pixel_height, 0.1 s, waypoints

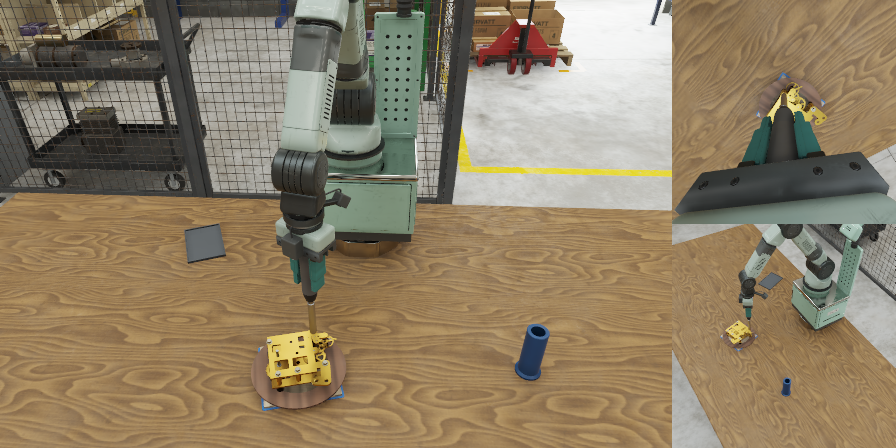R -68 613 713, 0 100 0, 81 0 -58, 30. Camera 806, -2 57 82, 100 3 0

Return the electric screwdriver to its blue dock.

R308279189500499500470
